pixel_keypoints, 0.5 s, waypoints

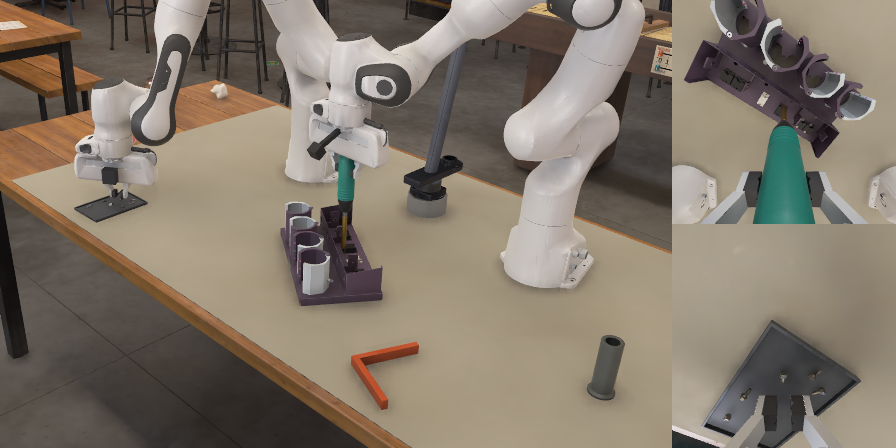R -540 -78 1966, -4 89 46, 99 10 -10, 11. L 23 -117 1678, -4 89 46, -71 -35 61, 36. Camera 888, 4 -89 -46

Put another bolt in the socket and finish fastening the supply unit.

R275372491274440489284439494 L512343502502417500517427504
